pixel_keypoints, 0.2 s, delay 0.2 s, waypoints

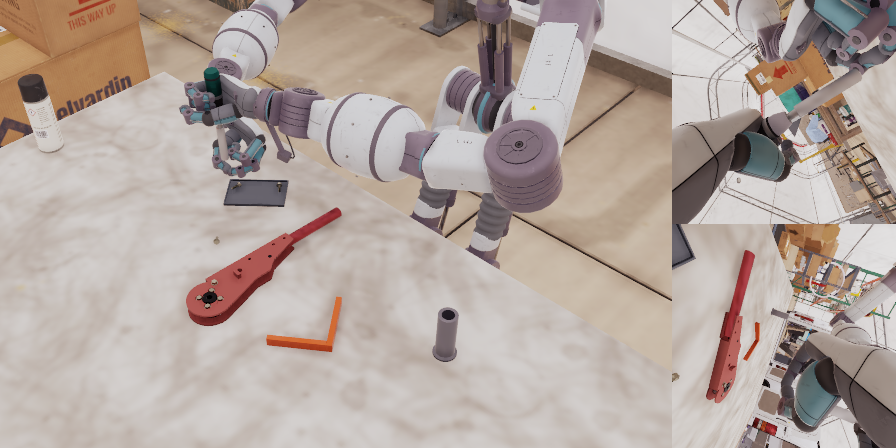R -232 -109 1665, -37 80 -47, 92 23 -31, 0, tips 23 51 134, 28 65 135, 9 55 83. L -310 -228 1516, -96 20 -21, 29 69 -67, 0, tips 47 -77 128, 30 -51 80, 7 -50 80. Base. Camera 1970, -3 -75 -66

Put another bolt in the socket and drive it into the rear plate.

R408362496383431505394435505t503513492i503488493m500500500 L413324495353345495352335495t499497498i501493494m500500499 B500500500
